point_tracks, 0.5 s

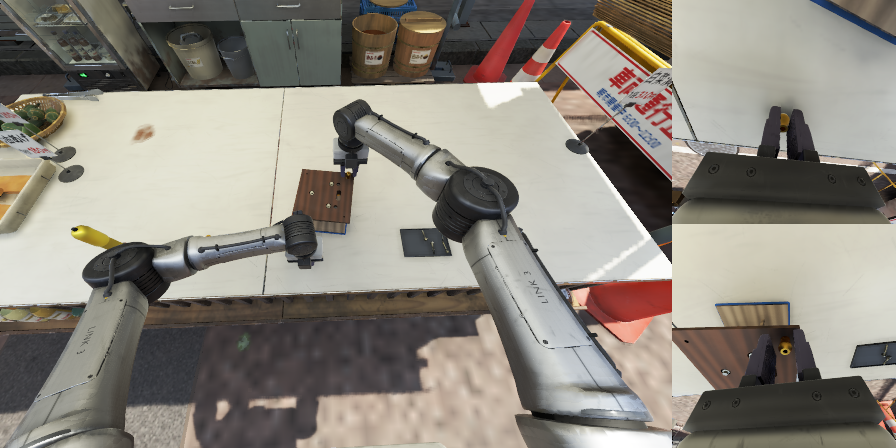R 39 -167 689, -1 47 88, 100 -3 3, 25. L -83 103 663, 0 45 89, 100 -4 2, 12. Base. Head -2 63. Camera 671, 0 -45 -89
0: (350.4, 137.2, 0.583)
1: (340.2, 169.0, 0.688)
2: (354.9, 168.6, 0.689)
10: (301.8, 242.6, 0.556)
11: (312.5, 257.5, 0.664)
12: (301.6, 258.0, 0.663)
base: (0.000, 0.000, 0.000)
head: (-0.042, 1.099)

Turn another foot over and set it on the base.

0: (358.7, 133.6, 0.531)
1: (330.7, 164.5, 0.619)
2: (345.4, 168.4, 0.636)
10: (274.5, 223.6, 0.511)
11: (303.0, 241.1, 0.609)
12: (293.6, 242.7, 0.617)
